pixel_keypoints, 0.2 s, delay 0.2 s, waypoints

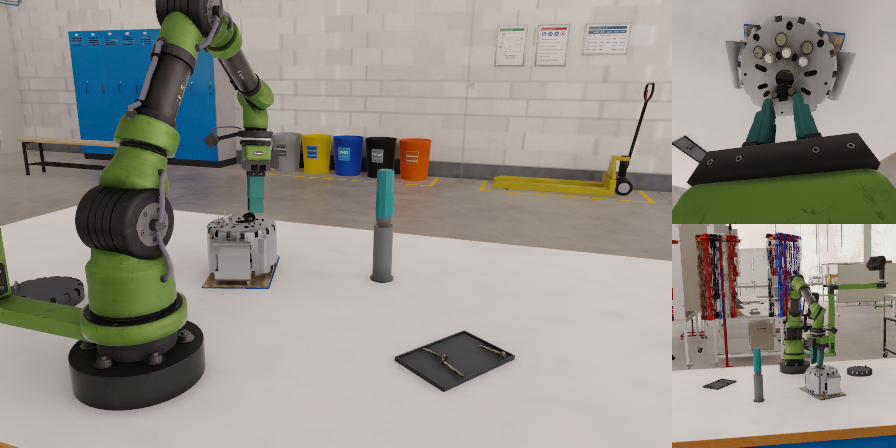R -165 -38 1057, -3 99 15, -26 -15 95, 28. Camera 383, 1 -97 -26

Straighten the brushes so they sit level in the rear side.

R419386500421476504418472496
